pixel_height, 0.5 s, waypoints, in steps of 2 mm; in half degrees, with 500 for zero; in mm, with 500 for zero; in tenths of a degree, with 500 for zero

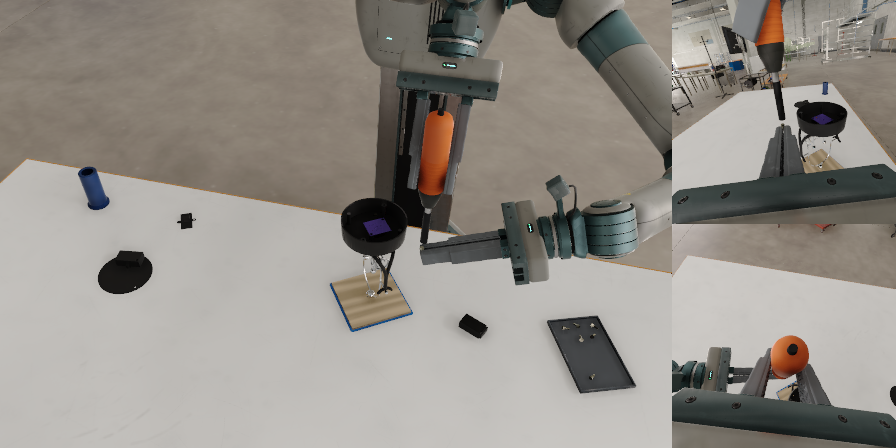R 125 498 613, -14 82 -55, -97 0 26, 36. L 139 647 623, -96 27 8, 8 0 100, 2. Base. Camera 1626, 0 68 73, 100 1 0

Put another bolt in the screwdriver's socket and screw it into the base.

R430181565500500500490 L429248495500501500504
